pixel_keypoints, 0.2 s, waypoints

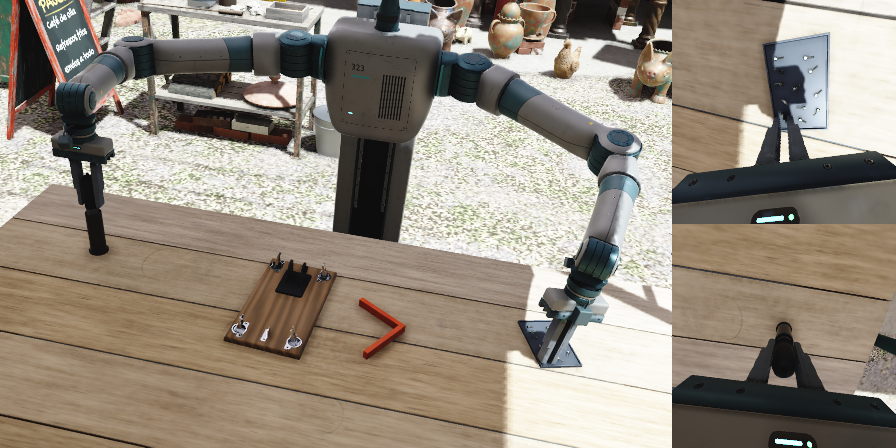R -592 -58 1535, -8 84 54, -98 -17 12, 33. L 464 290 1391, -23 85 47, 96 12 24, 12. Base. Camera 982, 8 -84 -54

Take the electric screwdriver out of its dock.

R249397500264465501248461500 L731631500715696500704695501 B500500500
